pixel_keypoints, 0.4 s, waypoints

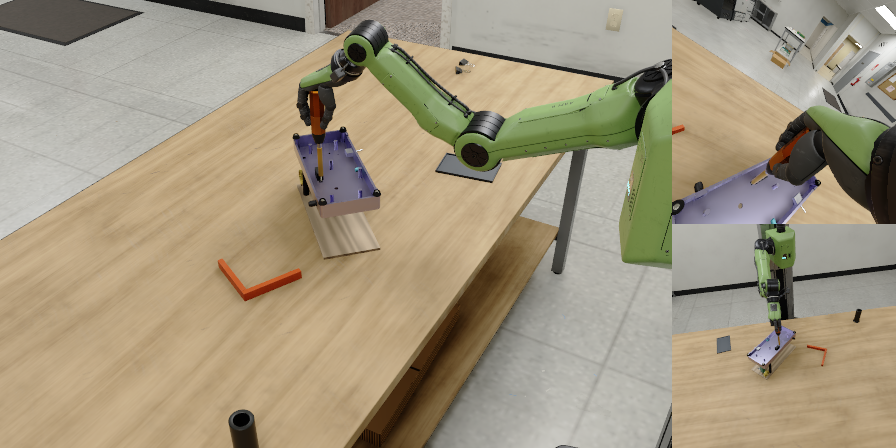R -39 -215 1452, -2 79 61, -78 -39 49, 20, tips 15 30 124, 24 63 125, 7 67 125, -10 43 56. Base. Camera 937, -4 -81 -58

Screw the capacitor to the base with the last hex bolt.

R481265501485348504475341499t501519494i499494498m499487495r500499501
